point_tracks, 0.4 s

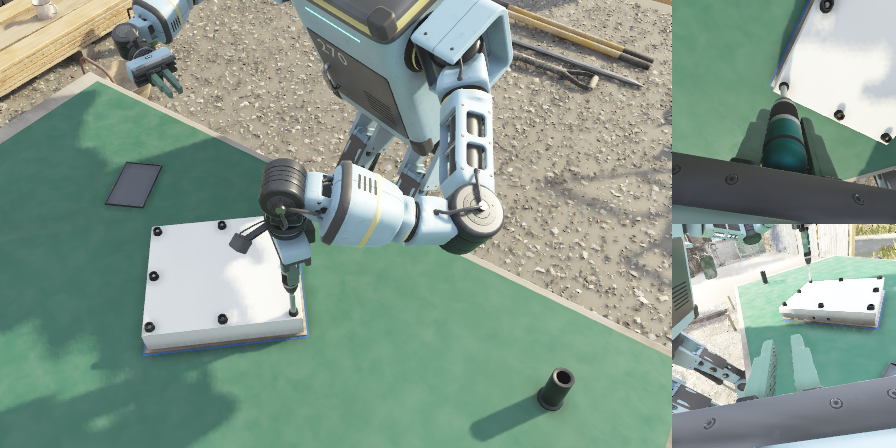R -391 -322 1427, 65 67 -37, -76 49 -43, 16. L -82 82 1058, -1 65 76, -35 -71 61, 31. Base. Camera 1819, 0 -65 -76
0: (146.2, 60.7, 1.470)
1: (179.1, 86.1, 1.434)
2: (165.9, 92.1, 1.419)
10: (285.4, 225.3, 0.967)
11: (284.5, 258.3, 1.073)
12: (293.2, 279.9, 1.043)
base: (0.000, 0.000, 0.000)

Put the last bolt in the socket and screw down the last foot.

0: (146.2, 60.8, 1.471)
1: (179.1, 86.2, 1.434)
2: (165.9, 92.2, 1.419)
10: (285.8, 224.6, 0.968)
11: (287.5, 264.0, 1.065)
12: (290.9, 272.5, 1.053)
